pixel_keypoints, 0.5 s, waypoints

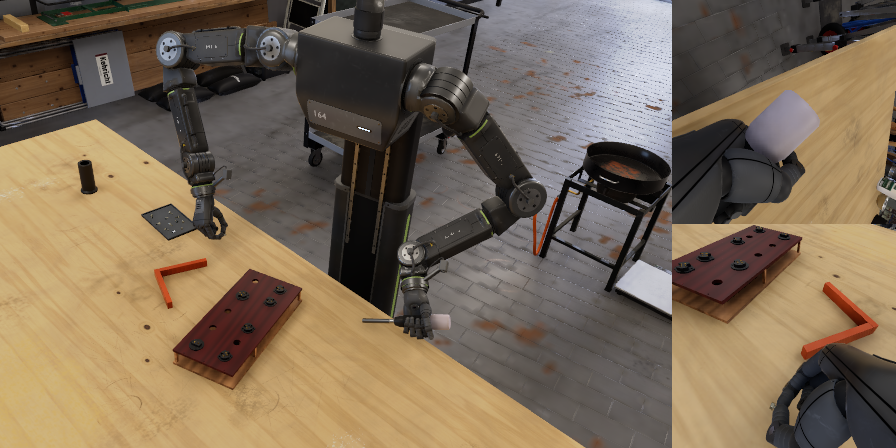R -300 31 1650, 48 69 55, -35 72 -60, 0, tips 15 33 90, 16 44 92, 5 37 58, -9 35 52, -18 34 46. L 185 243 1349, -22 45 -86, -30 -87 -38, 0, tips 30 -54 87, 17 -30 59, 5 -29 59, -8 -25 56, -18 -24 54. Base. Camera 1787, 8 -82 -57

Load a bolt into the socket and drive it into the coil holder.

R394497453423538459420547459t500503498i500498499m500500501r500500500l500500500 L586619502580660502582671502t498494497i502491487m499491489r499490488l501491483 B500500500
